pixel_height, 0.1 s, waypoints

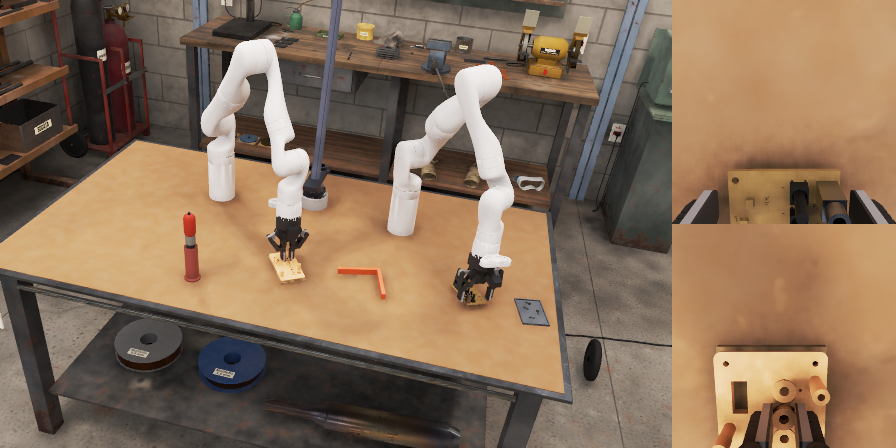R -69 1085 1585, 0 100 0, 94 0 34, 14. L 491 1099 1444, -3 99 -10, -97 -5 -25, 83. Camera 1125, 4 52 85, 100 -8 0

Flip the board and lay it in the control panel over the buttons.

R286253039501501499493 L474296024501500500500
